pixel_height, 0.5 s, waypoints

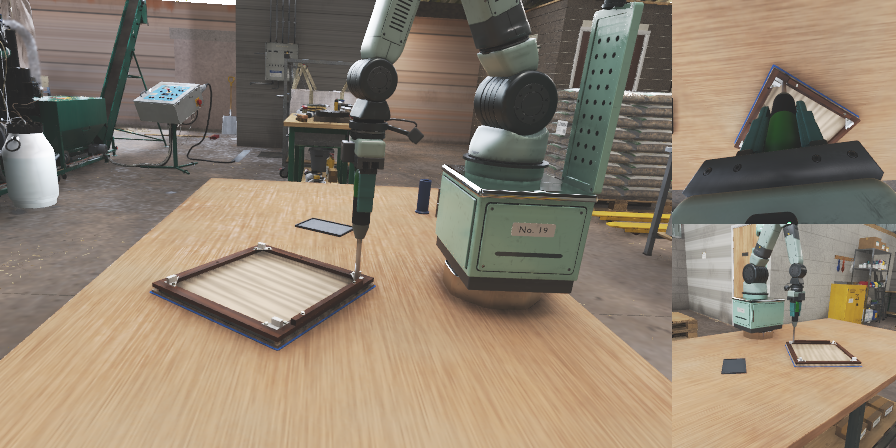R 63 213 850, 0 100 1, 12 1 -99, 35. Camera 396, 2 29 96, 100 -5 0

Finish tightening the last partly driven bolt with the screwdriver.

R362203181500500500490
